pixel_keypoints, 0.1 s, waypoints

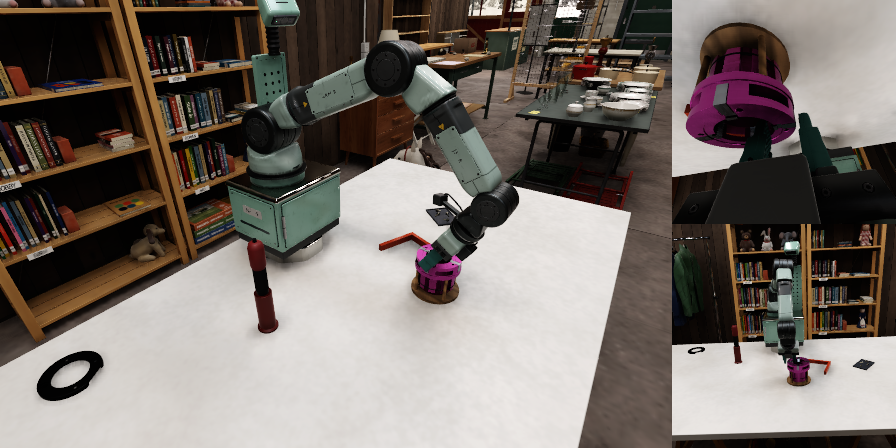R 225 87 876, -37 57 74, -67 38 -63, 33. Camera 628, -3 -87 -50

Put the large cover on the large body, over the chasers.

R625504492600537499586556486
